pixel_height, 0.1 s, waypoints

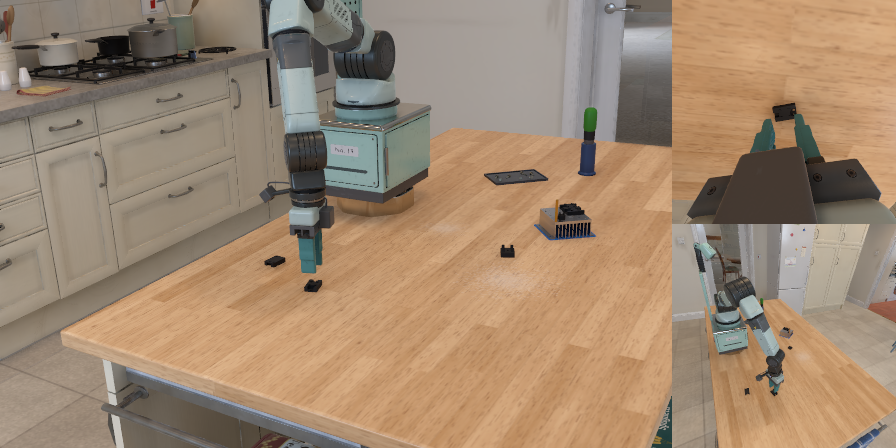R -73 589 1420, 0 100 0, -27 0 -96, 30. Camera 642, -1 34 94, 100 4 0

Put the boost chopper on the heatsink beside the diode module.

R311263050500500500500
